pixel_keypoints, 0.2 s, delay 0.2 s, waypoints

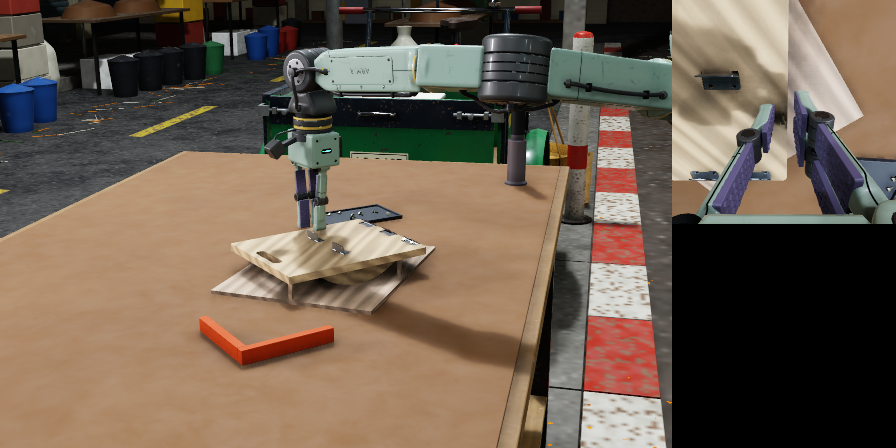R -35 -10 1551, 2 96 27, -52 -23 82, 18. Base. Camera 483, -2 -96 -28

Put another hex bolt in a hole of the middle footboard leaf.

R509387523489490501476482504 B500500500
